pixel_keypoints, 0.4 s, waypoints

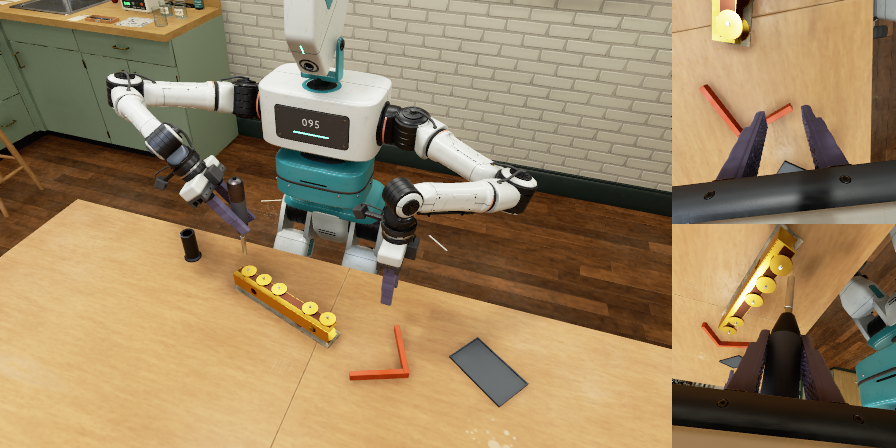R -217 -3 1072, 59 67 45, 13 -63 76, 37. L 121 150 1000, -2 77 64, 34 -59 73, 45. Base. Camera 895, 2 -77 -64

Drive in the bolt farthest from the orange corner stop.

R379458513411519515416501508 L558539500 B500500500
